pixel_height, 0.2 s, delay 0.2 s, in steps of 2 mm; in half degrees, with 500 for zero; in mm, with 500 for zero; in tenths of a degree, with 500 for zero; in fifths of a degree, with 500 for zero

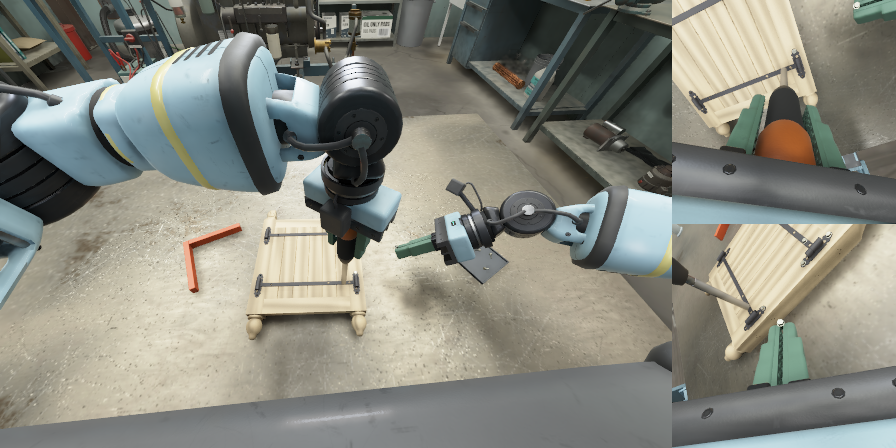R 135 417 257, -83 56 2, 32 44 84, 2. L 17 315 209, -1 100 0, 84 1 -54, 37. Base. Head -5 52. Camera 1253, 0 79 62, 100 0 0

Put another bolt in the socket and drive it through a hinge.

R383250421546471513499 L346245464500500500463 B500500500
